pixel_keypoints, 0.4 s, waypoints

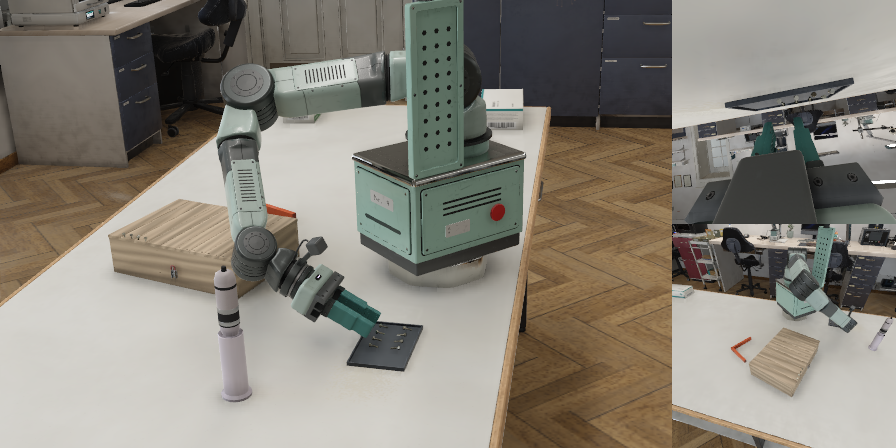R 53 162 1544, 86 50 -11, 33 -36 87, 28. Camera 772, -5 -93 -37

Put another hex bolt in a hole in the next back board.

R469593501526659501535640501
